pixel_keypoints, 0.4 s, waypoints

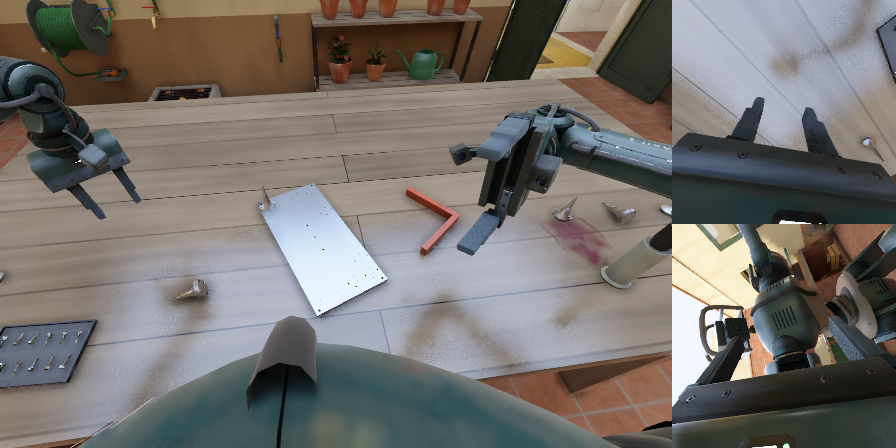R 153 -22 313, -68 51 -53, 10 78 62, 110. L -395 -37 530, 1 66 75, -74 51 -44, 50. Base. Camera 484, 0 -66 -75

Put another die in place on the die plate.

R681401500 L159405452197511449239471471 B500500500
